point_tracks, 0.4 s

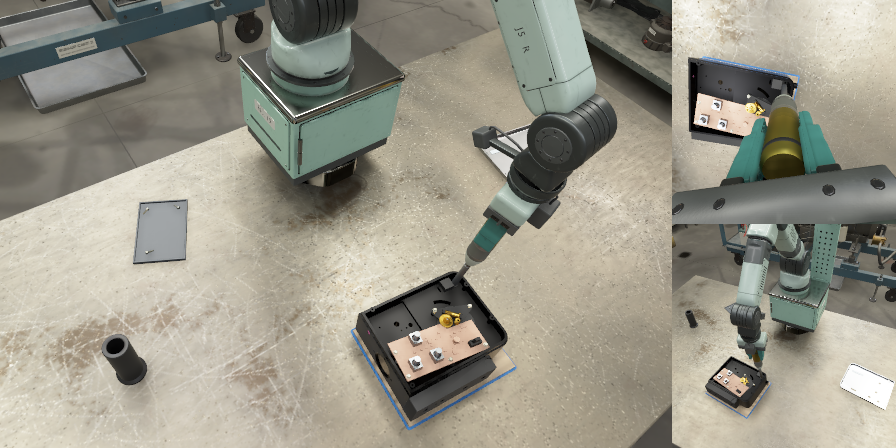R 236 13 757, -14 52 84, 64 -60 48, 33. Camera 829, 8 -60 -80
0: (528.2, 184.5, 0.656)
1: (482.6, 242.0, 0.745)
2: (499.8, 221.0, 0.770)

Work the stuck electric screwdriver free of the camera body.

0: (531.7, 186.8, 0.653)
1: (490.4, 236.9, 0.750)
2: (497.2, 228.5, 0.760)
